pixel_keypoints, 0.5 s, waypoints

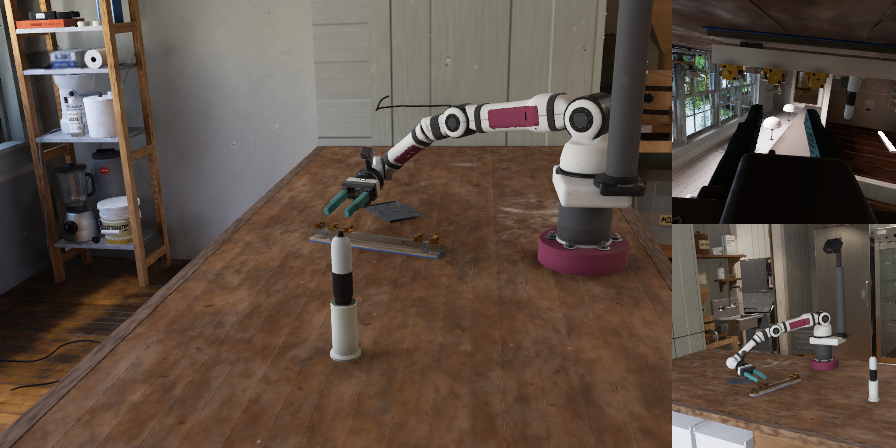R 7 -30 1537, -46 45 -77, 88 11 -46, 40. Camera 516, -4 -95 -31

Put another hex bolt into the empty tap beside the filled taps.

R535424486512469485528473496
